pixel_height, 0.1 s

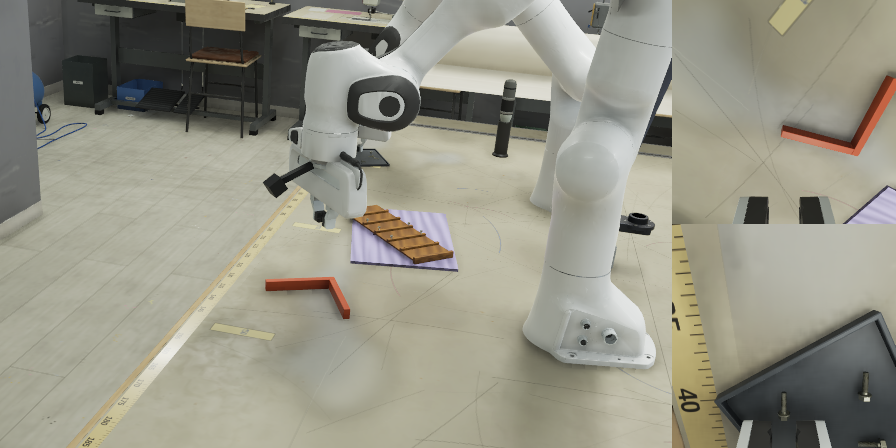R 102 678 2300, 3 99 11, 96 0 -30, 13. L 15 500 1276, 0 100 0, -49 0 87, 17. Camera 701, 3 37 93, 100 -7 0

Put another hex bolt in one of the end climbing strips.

R354146020 L323216200500500500500
